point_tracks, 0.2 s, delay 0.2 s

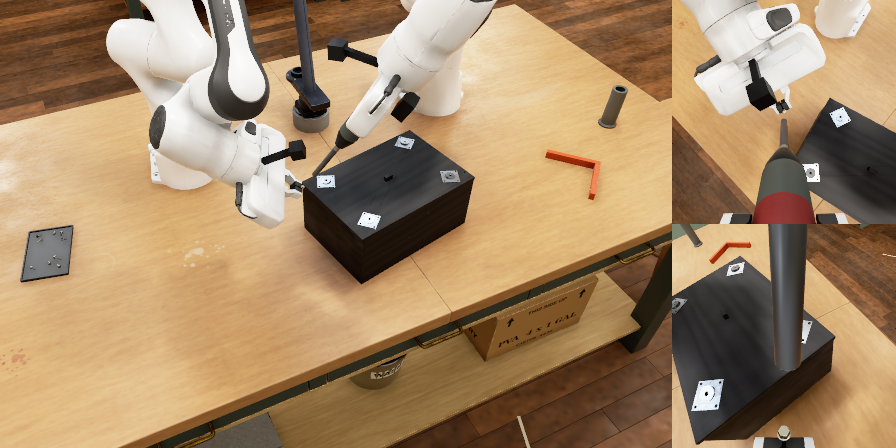R -77 -67 1147, 76 33 57, 3 85 -53, 2. L 44 -176 982, -48 49 73, 38 -64 67, 35. Camera 998, 0 -70 -71
0: (240.0, 163.0, 1.079)
1: (293.9, 182.7, 1.153)
2: (293.9, 192.3, 1.141)
10: (404.7, 63.3, 0.895)
11: (368.4, 105.1, 1.001)
12: (356.5, 122.8, 0.964)

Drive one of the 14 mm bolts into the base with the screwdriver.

0: (240.0, 163.0, 1.079)
1: (293.9, 182.6, 1.153)
2: (293.8, 192.6, 1.141)
10: (403.8, 65.4, 0.897)
11: (362.3, 110.9, 0.991)
12: (361.0, 119.5, 0.979)
